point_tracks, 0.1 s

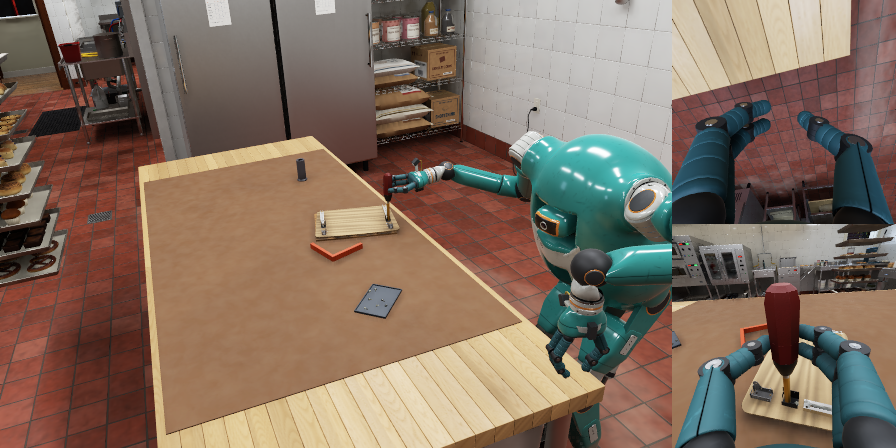R 196 -131 1931, -94 29 -20, -31 -41 86, 24, tips 0 -20 145, 12 21 146, -12 21 146. L 488 290 1076, 7 89 45, 100 -9 2, 29, tips 0 24 145, 12 -22 146, -12 -23 146. Base. Camera 1669, -7 -89 -45
0: (418.0, 178.3, 1.955)
1: (390.8, 189.4, 1.912)
2: (386.1, 185.2, 1.950)
3: (0.000, -0.020, 0.145)
4: (0.012, 0.021, 0.146)
5: (-0.012, 0.021, 0.146)
10: (582.1, 317.5, 1.022)
11: (585.8, 364.0, 1.076)
12: (562.1, 366.3, 1.075)
13: (0.000, 0.024, 0.145)
14: (0.012, -0.022, 0.146)
15: (-0.012, -0.023, 0.146)
base: (0.000, 0.000, 0.000)

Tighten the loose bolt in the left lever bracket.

0: (418.0, 179.1, 1.957)
1: (390.0, 189.6, 1.921)
2: (386.9, 186.9, 1.946)
3: (0.000, 0.006, 0.132)
4: (0.012, -0.001, 0.137)
5: (-0.012, -0.001, 0.138)
10: (581.8, 317.3, 1.022)
11: (585.6, 363.7, 1.077)
12: (561.8, 366.0, 1.075)
14: (0.012, -0.023, 0.146)
